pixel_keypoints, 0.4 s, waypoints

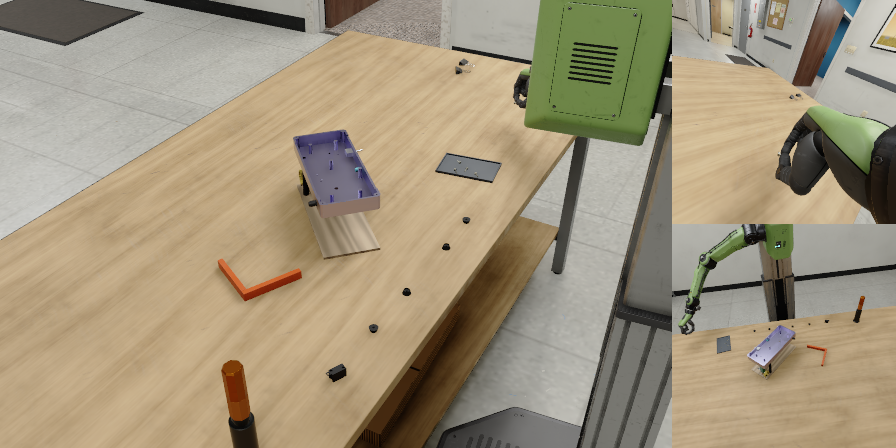R 480 -316 1850, -28 72 64, -10 -68 72, 0, tips 17 39 106, 19 51 108, 7 44 66, -10 42 59. Base. Camera 937, -4 -81 -58

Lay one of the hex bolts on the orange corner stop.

R698253491682318486678313486t500503499i501498498m500500500r500499500 B500500500
